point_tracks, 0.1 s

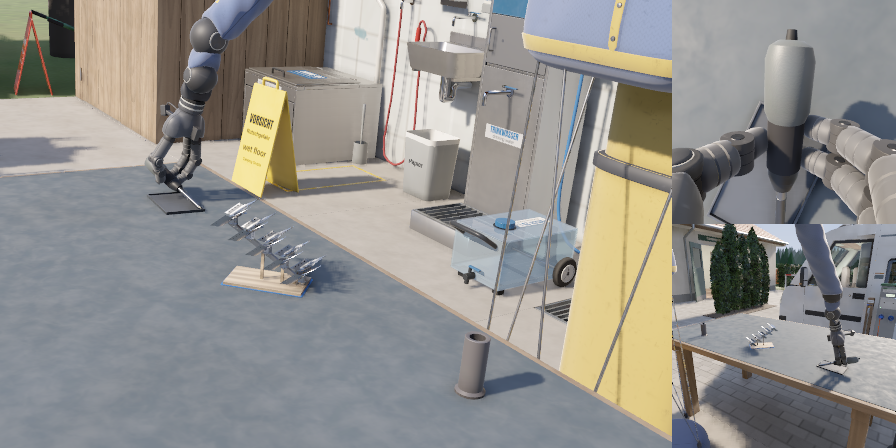R -410 -120 2099, -36 84 40, 61 -11 78, 25, tips 0 -23 176, 15 24 178, -15 24 177. Base. Camera 657, 8 -94 -32
0: (182.0, 130.7, 2.052)
1: (160.8, 174.7, 2.082)
2: (174.7, 173.6, 2.117)
3: (0.000, -0.023, 0.176)
4: (0.015, 0.024, 0.178)
5: (-0.015, 0.024, 0.177)
base: (0.000, 0.000, 0.000)

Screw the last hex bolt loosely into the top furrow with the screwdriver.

0: (182.9, 130.5, 2.052)
1: (163.6, 174.3, 2.086)
2: (172.9, 173.6, 2.110)
3: (0.000, -0.003, 0.169)
4: (0.015, 0.006, 0.172)
5: (-0.015, 0.009, 0.172)
